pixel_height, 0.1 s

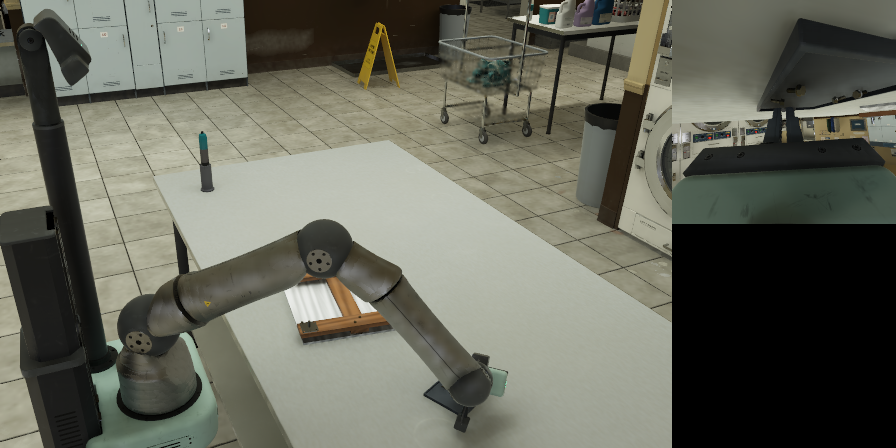R 313 900 1082, 32 53 78, -93 0 37, 6. Base. Camera 919, 0 45 89, 100 0 0

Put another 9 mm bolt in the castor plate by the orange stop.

R481361044495496502494
